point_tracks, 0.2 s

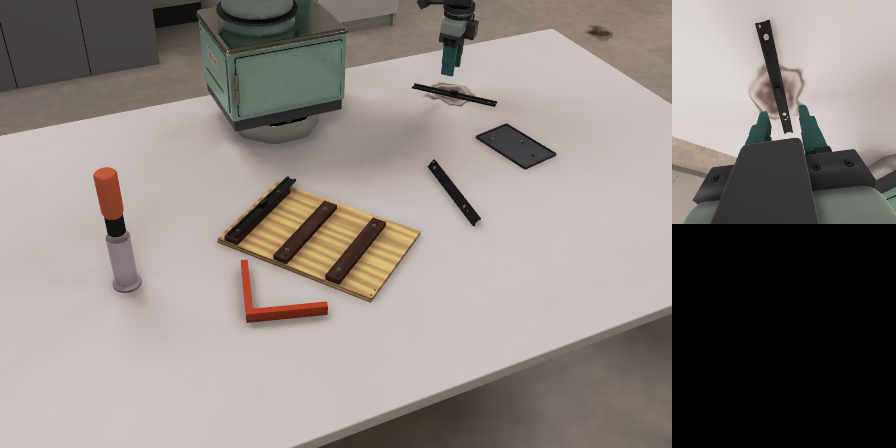R 268 -369 1755, -3 78 63, -41 56 -72, 42. Camera 884, 2 -78 -63
0: (456.9, 15.5, 1.680)
1: (454.1, 59.1, 1.777)
2: (446.2, 70.0, 1.733)

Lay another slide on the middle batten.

0: (458.3, 17.0, 1.686)
1: (455.5, 60.2, 1.784)
2: (447.9, 71.3, 1.740)
